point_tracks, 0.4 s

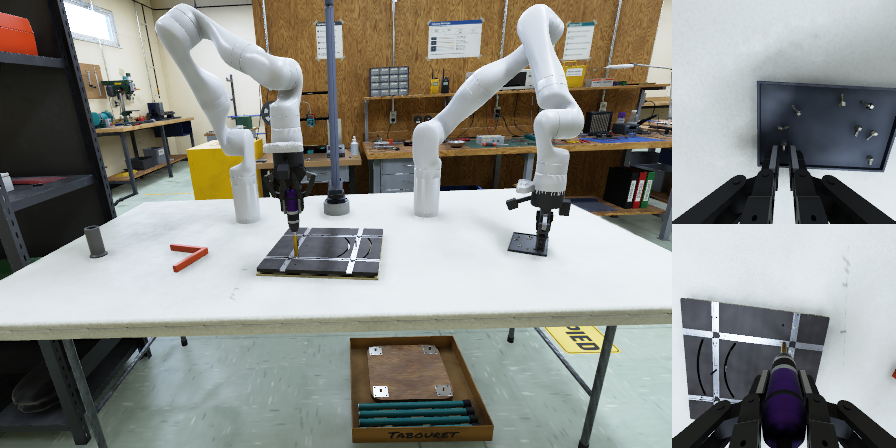R -112 -51 948, 4 95 32, -100 3 5, 31. L 556 47 1007, 4 94 32, 45 -31 84, 10. Camera 430, -4 -94 -33
0: (287.3, 155.7, 0.909)
1: (301.1, 202.6, 0.947)
2: (281.4, 203.2, 0.949)
10: (546.1, 197.7, 0.968)
11: (539.7, 238.6, 1.020)
12: (539.8, 242.5, 0.994)

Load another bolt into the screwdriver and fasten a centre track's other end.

0: (287.1, 156.9, 0.910)
1: (299.0, 203.7, 0.948)
2: (283.0, 204.2, 0.950)
10: (546.5, 198.8, 0.968)
11: (540.1, 239.6, 1.020)
12: (540.1, 243.5, 0.995)
